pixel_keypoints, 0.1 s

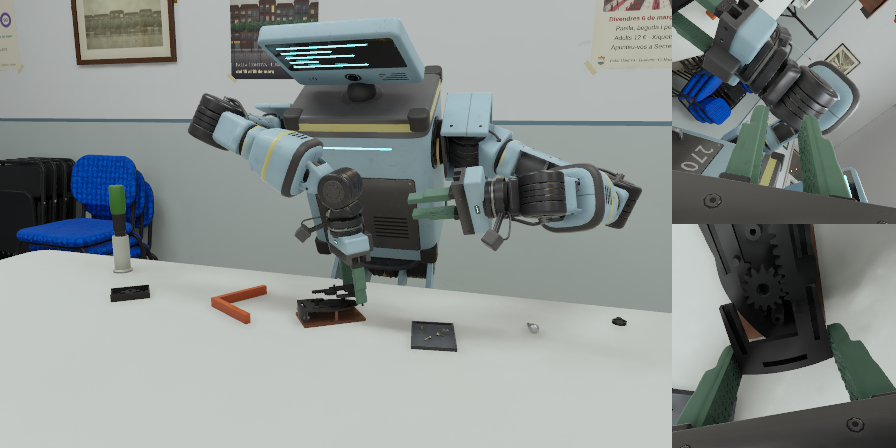R 37 132 1072, 13 96 24, -30 -19 93, 65. L 144 -32 961, -91 7 41, -32 -75 -58, 24. Base. Camera 397, 0 -98 -20

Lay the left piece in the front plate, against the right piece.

R510518504523612511511596497 L649463500 B500500500
